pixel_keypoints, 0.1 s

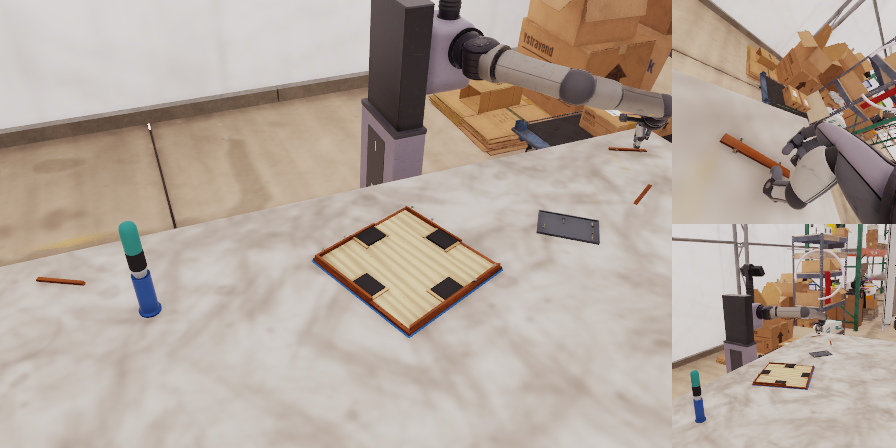R 899 -238 1760, -2 78 63, 38 -58 72, 11, tips 15 23 91, 14 56 92, 5 37 62, -8 34 55. Base. Camera 914, 0 -79 -61

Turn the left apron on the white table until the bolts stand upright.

R807326503795383503793378500t500500500i500500500m500500500r500500500 B500500500
